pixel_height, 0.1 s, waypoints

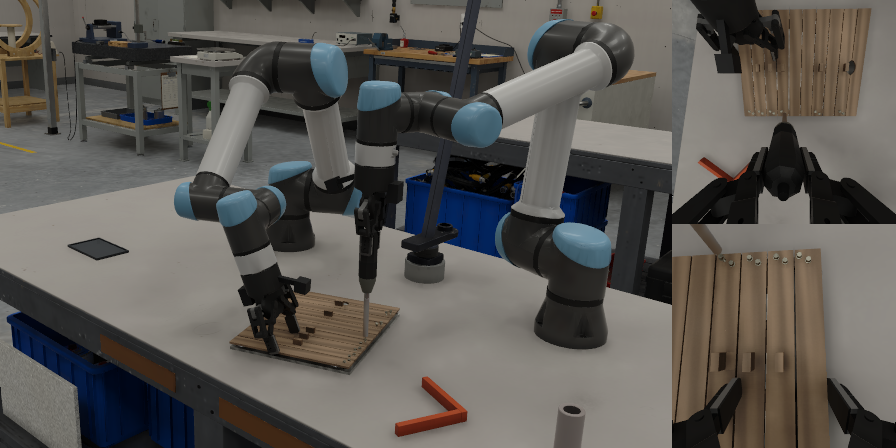R -84 668 1417, 34 94 -7, -38 6 -92, 85. L 80 465 1427, -1 100 -1, 38 1 92, 35. Camera 698, 1 29 96, 100 -3 0

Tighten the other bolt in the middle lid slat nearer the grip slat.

R283337027499500500500 L370238234500499500490
